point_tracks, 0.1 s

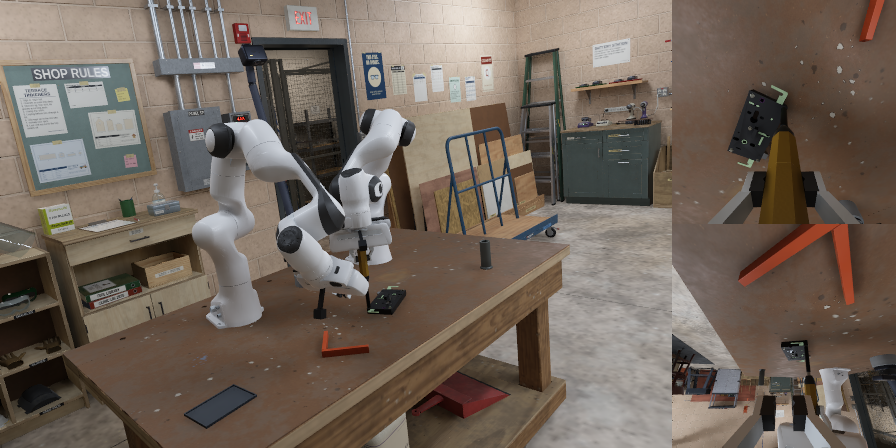R 19 193 1344, 46 56 69, -83 -1 56, 13. L 85 109 1568, 14 97 22, -99 14 -2, 28. Camera 643, -13 -97 -21
0: (321.0, 271.3, 1.261)
1: (346.7, 293.2, 1.334)
2: (336.7, 292.1, 1.353)
10: (356.6, 220.8, 1.542)
11: (354.1, 257.7, 1.568)
12: (368.7, 255.6, 1.568)

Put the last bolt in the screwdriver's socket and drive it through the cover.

0: (321.0, 271.3, 1.261)
1: (346.8, 293.3, 1.334)
2: (336.7, 292.1, 1.353)
10: (356.9, 221.1, 1.543)
11: (358.6, 257.4, 1.568)
12: (364.7, 256.4, 1.569)
